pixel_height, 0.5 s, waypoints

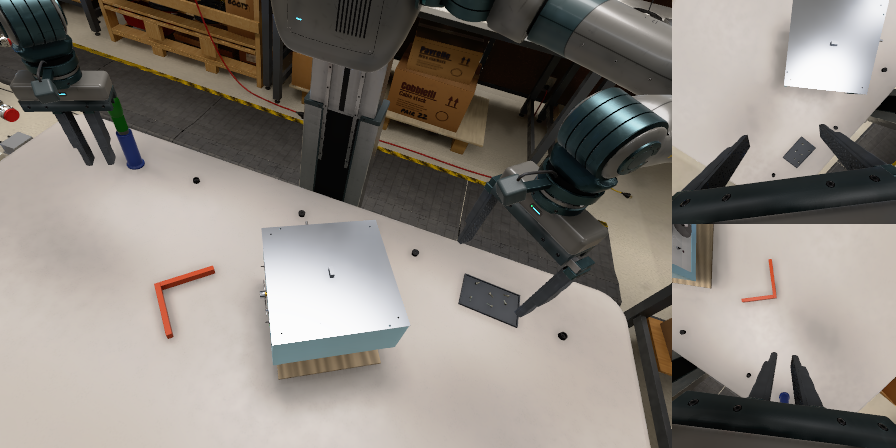R -390 532 548, 1 100 1, -98 1 -19, 26. L 306 457 304, 1 100 0, -43 1 90, 128. Base. Camera 805, 10 77 63, 99 -13 0

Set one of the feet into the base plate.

R103154278500500502500 L500270346500500501500 B445603502
